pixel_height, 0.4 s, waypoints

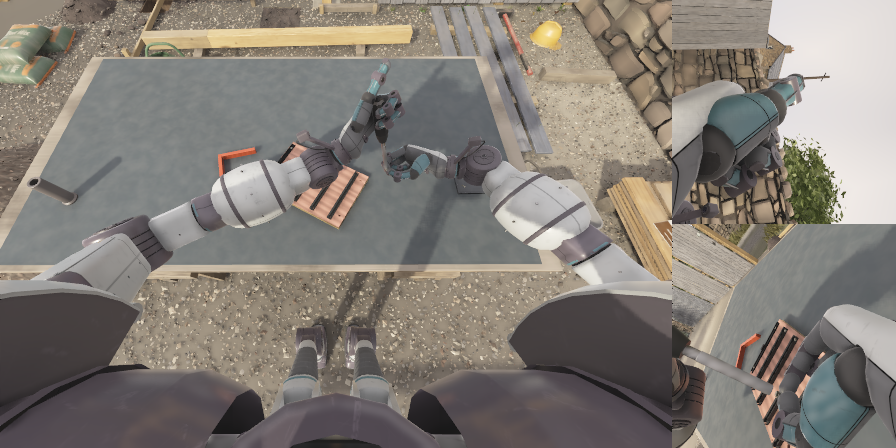R 142 586 397, -89 13 -43, -37 33 87, 0, tips 24 49 133, 28 65 135, 9 56 78. L 151 358 403, 75 -59 -30, -37 1 -93, 0, tips 85 -118 98, 32 -46 83, 7 -42 72. Base. Head 0 68. Camera 725, 0 93 38, 100 0 0

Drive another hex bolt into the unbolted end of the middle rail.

R384172139500500500501t500504498i500497498m500500500 L411101375500500500500t499500500i500498496m500496498 B500500500
